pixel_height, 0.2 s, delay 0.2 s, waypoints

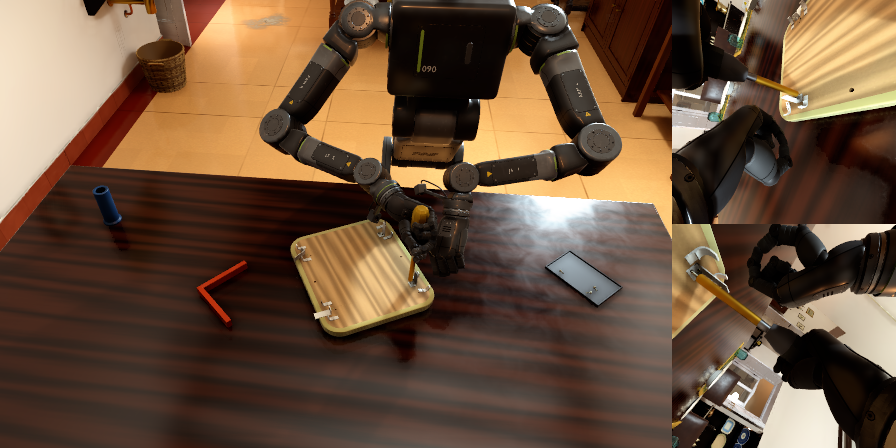R 158 756 715, -11 9 -99, 99 10 -10, 0, tips 15 59 117, 23 48 123, 5 41 119, -10 39 73, -22 37 70. L 255 899 791, 28 94 -20, 59 0 81, 0, tips 18 -40 106, 19 -51 108, 6 -43 68, -10 -42 61, -21 -40 55. Base. Camera 943, -1 68 73, 100 1 0

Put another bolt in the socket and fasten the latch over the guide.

R416255185501500500500t505506497i497490495m500501501r500502492l502502490 L448272045t500498499i500502499m500500500r500500500l500500500 B500500500
